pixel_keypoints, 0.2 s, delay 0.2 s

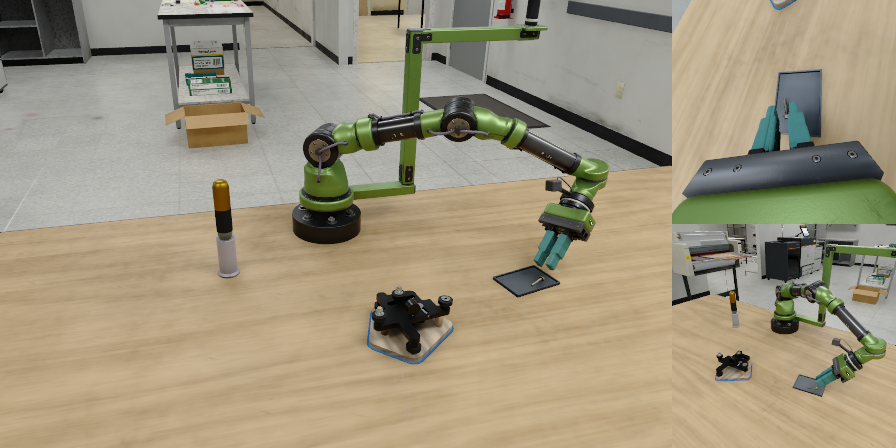R 438 77 1186, -52 84 -16, -62 -23 75, 17. Camera 1404, 0 -89 -45

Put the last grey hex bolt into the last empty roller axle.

R731488499
